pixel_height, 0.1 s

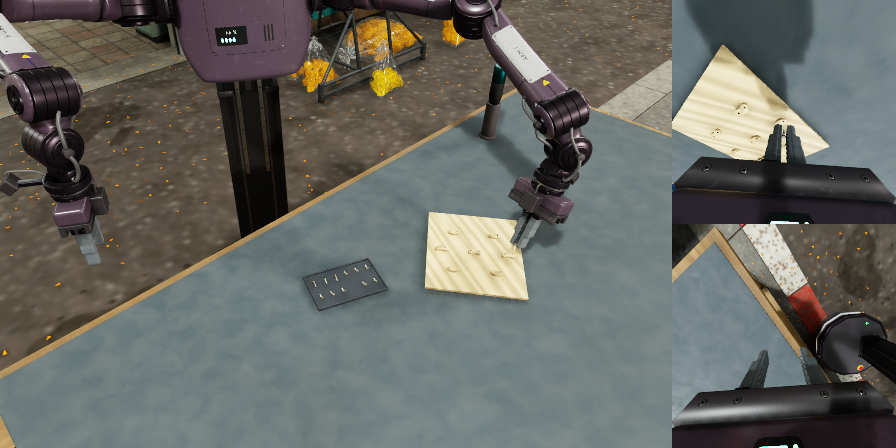R -425 616 687, 0 100 0, -23 0 97, 44. L 375 722 822, -28 94 -18, 55 0 -83, 6. Base. Camera 772, 0 64 77, 100 1 0

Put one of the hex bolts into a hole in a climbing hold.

R094247156500500500500 L518240049500500500494 B500500500
